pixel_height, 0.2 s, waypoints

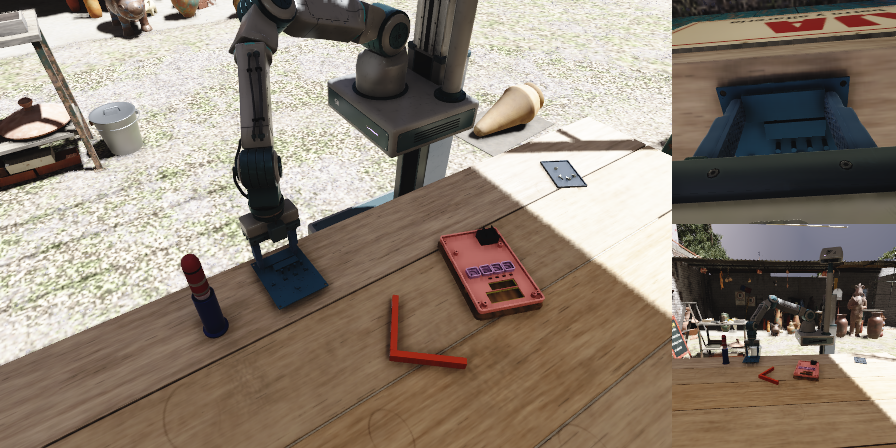R -141 666 598, 3 100 -5, 85 0 52, 68. Base. Camera 688, -1 69 72, 100 2 0

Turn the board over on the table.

R276256018500500500490 B500500500
